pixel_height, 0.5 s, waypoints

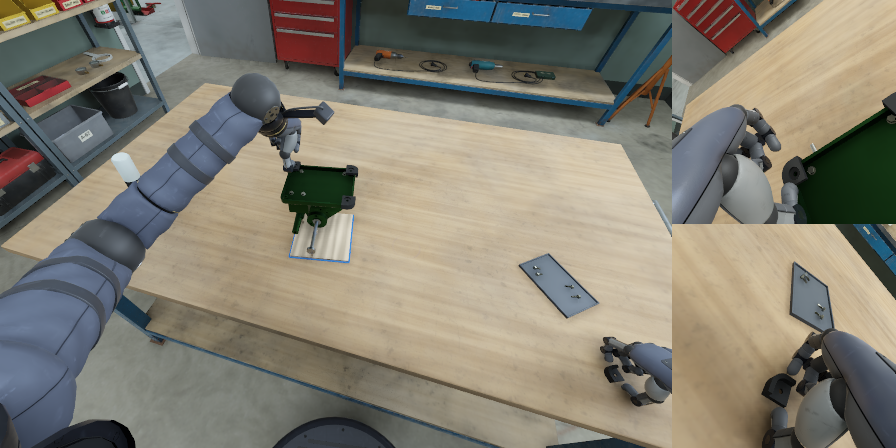R 552 640 150, 0 100 7, -12 -7 99, 22, tips 16 21 106, 17 73 108, 7 43 74, -10 40 66, -21 39 60. L -95 418 537, 0 100 1, -11 1 -99, 22, tips 17 -21 107, 17 -73 107, 6 -44 74, -10 -40 66, -21 -39 59. Base. Head 7 50. Camera 637, 0 77 64, 100 0 0

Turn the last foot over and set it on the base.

R612373000500500500490t501505500i501490500m500500500r500500499l500500500 L293159219500500500501t500500501i500500500m500500500r500500500l500500499 B500500500
